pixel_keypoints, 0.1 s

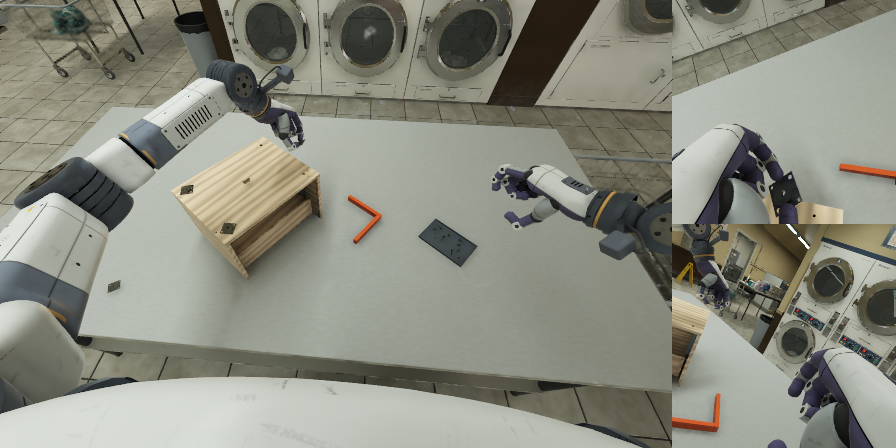R 312 -40 527, -41 23 88, -38 -92 6, 27, tips 16 18 106, 16 76 108, 6 44 74, -10 40 66, -21 39 60. L -95 -201 705, 37 73 57, -18 66 -73, 13, tips 17 -28 106, 17 -66 107, 6 -44 67, -10 -42 59, -22 -40 54. Base. Camera 712, 0 -58 -81

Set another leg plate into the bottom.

R734423495675488490659453504t500500500i500500500m500500500r500500501l500500499 L430310517447381538449373528t500499500i500502500m500500499r500500499l500500500 B500500500
